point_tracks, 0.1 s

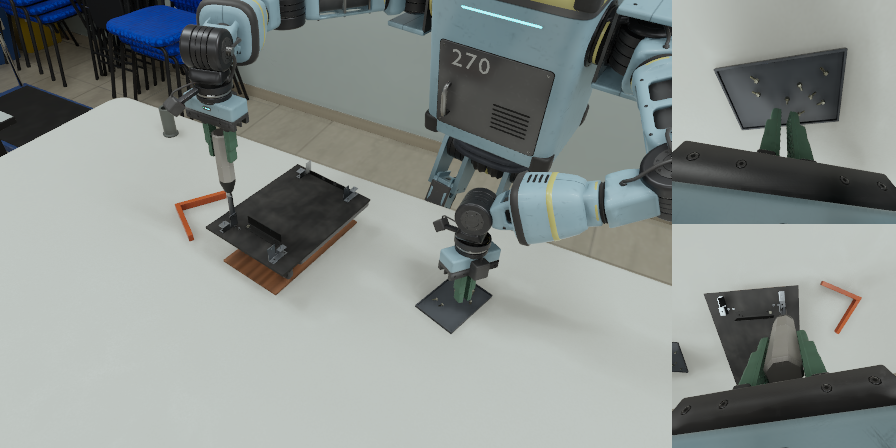R -222 -141 963, -3 74 67, -87 -34 34, 33. L 266 148 1025, 2 82 57, 93 -22 29, 9. Base. Camera 826, 3 -74 -67
0: (213.5, 95.1, 0.882)
1: (232.8, 155.1, 0.953)
2: (211.2, 147.2, 0.972)
10: (469.9, 248.1, 0.957)
11: (467.9, 291.7, 1.030)
12: (456.0, 295.3, 1.021)
base: (0.000, 0.000, 0.000)

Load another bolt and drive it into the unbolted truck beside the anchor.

0: (214.2, 96.7, 0.882)
1: (226.8, 154.1, 0.959)
2: (218.3, 151.0, 0.966)
10: (468.6, 250.7, 0.963)
11: (466.8, 293.6, 1.036)
12: (455.1, 297.7, 1.027)
